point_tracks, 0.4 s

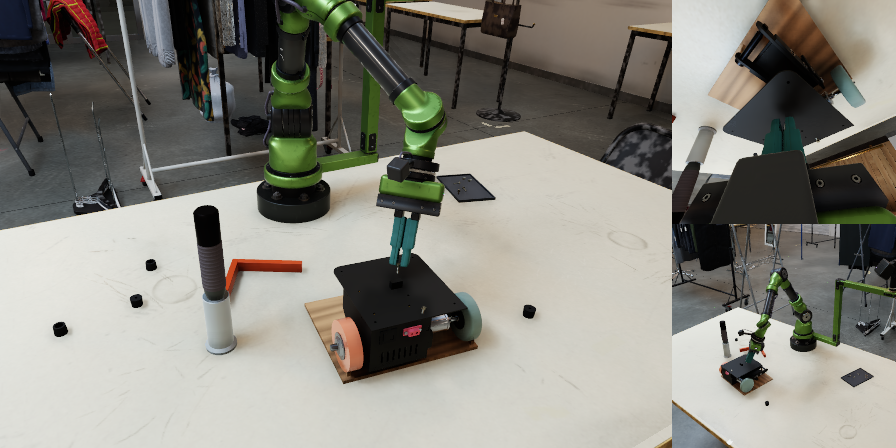R 100 52 805, -16 98 10, 96 17 -22, 6. Camera 557, 2 -87 -49
0: (412.5, 179.8, 0.794)
1: (391.1, 254.8, 0.808)
2: (407.6, 257.9, 0.802)

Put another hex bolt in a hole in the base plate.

0: (412.4, 183.1, 0.792)
1: (392.7, 258.6, 0.806)
2: (405.4, 261.0, 0.801)
